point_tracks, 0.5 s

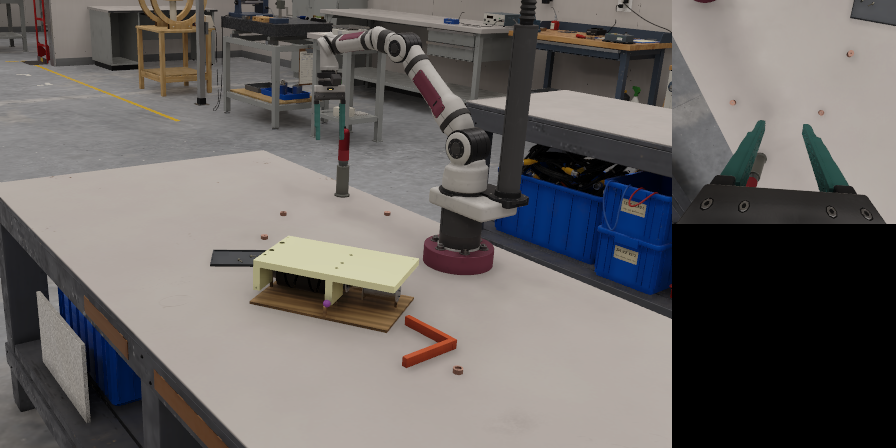R -17 -244 2178, 1 98 17, -99 3 -14, 54. Camera 699, 4 -95 -32
0: (328.5, 90.6, 2.157)
1: (342.1, 134.5, 2.183)
2: (315.5, 134.8, 2.173)

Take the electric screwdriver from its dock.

0: (340.2, 82.0, 2.234)
1: (351.0, 122.1, 2.293)
2: (325.7, 122.0, 2.284)
